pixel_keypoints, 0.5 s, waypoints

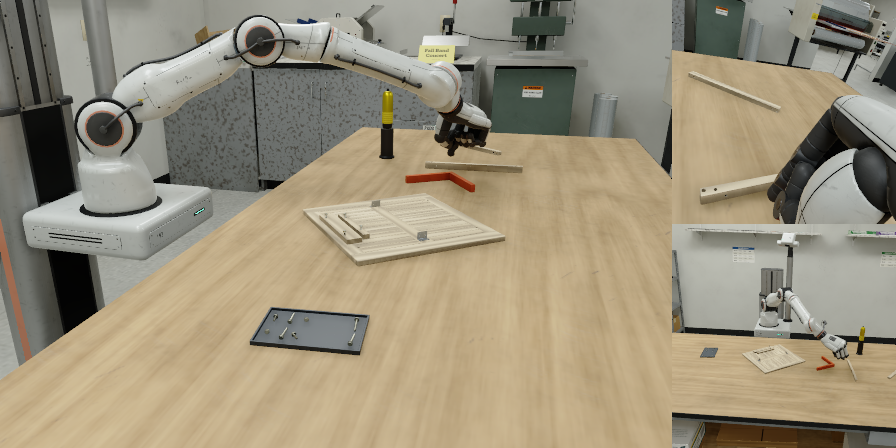R 316 -197 1532, -4 72 69, 79 -40 46, 0, tips 30 62 114, 25 66 176, 9 61 105, -14 57 94, -31 55 84. Base. Camera 1167, -1 -94 -34

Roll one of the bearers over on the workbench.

R624340525627396522632387522t500500500i499501501m500500500r500500500 B500500500
